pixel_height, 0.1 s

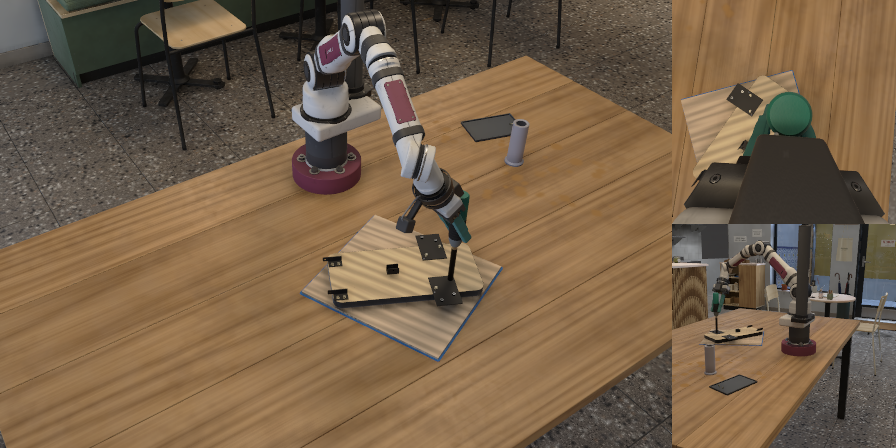R 228 886 1006, 40 87 28, 59 0 -81, 30. Camera 1045, 0 65 76, 100 0 0

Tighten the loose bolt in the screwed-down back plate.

R457230156501500500470
